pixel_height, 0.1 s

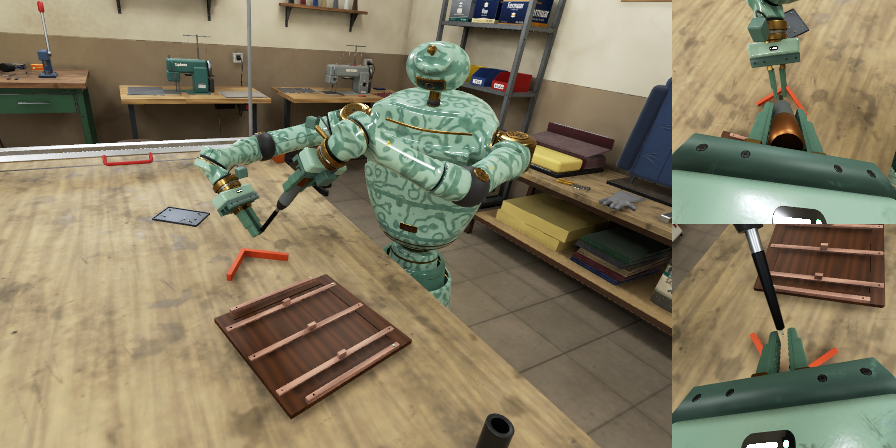R -165 491 903, 61 69 -39, -47 -8 -88, 12. L -69 346 866, -60 72 35, 69 25 68, 30. Base. Camera 598, 4 45 89, 100 -8 0

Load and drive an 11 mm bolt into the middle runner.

R254227112500500500500 L295183258500500500470 B500500500
